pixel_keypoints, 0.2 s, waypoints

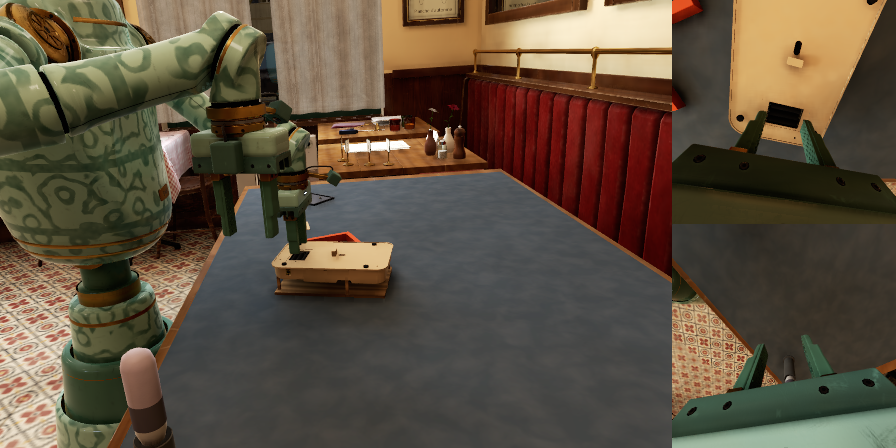R -109 3 666, 6 95 31, 95 4 -31, 49. L -79 39 1096, 7 95 32, -19 33 -93, 49. Base. Camera 465, -6 -95 -31

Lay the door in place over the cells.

R402361500 L456434498456526497465510498 B500500500
